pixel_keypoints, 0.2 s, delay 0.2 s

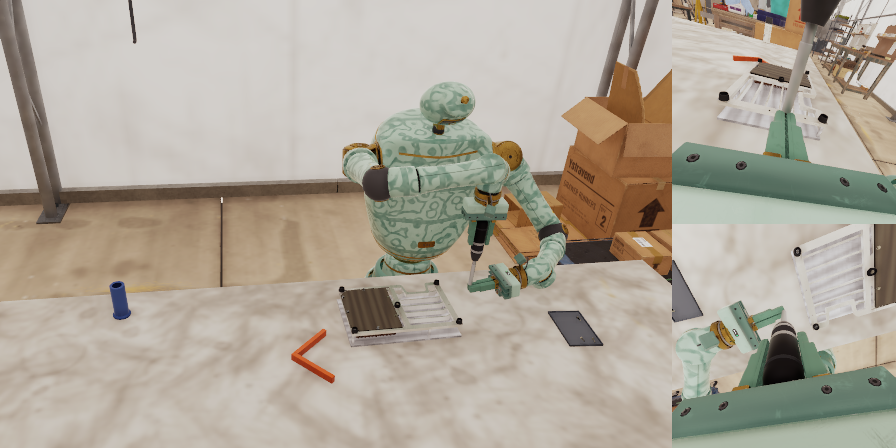R 391 43 1538, -4 87 49, -100 0 -10, 34. L 394 183 1618, -97 19 -12, -20 -49 85, 1. Base. Camera 1013, 4 -87 -49

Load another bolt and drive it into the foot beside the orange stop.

R648463500643520501638522499 L673580500634591498635595503
